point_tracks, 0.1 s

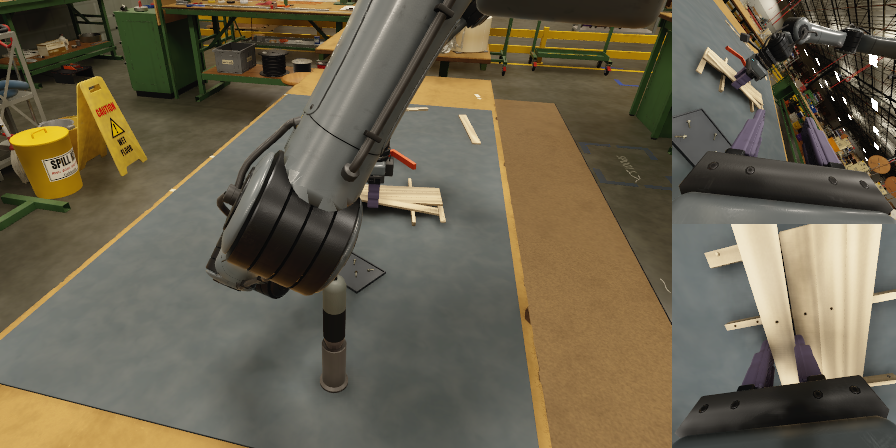R 101 -66 1199, -1 84 54, 10 -53 84, 30. L 9 -19 840, 55 -45 70, 60 -38 -71, 52. Base. Camera 626, 1 -84 -54
0: (375.0, 157.4, 1.135)
1: (371.9, 203.0, 1.178)
2: (372.5, 194.0, 1.220)
10: (301.8, 243.6, 0.755)
11: (351.9, 205.2, 0.814)
12: (328.8, 220.4, 0.865)
base: (0.000, 0.000, 0.000)

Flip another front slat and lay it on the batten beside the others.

0: (374.9, 156.7, 1.135)
1: (372.0, 202.0, 1.180)
2: (372.5, 193.5, 1.220)
10: (301.9, 243.6, 0.755)
11: (352.0, 205.2, 0.814)
12: (328.9, 220.4, 0.865)
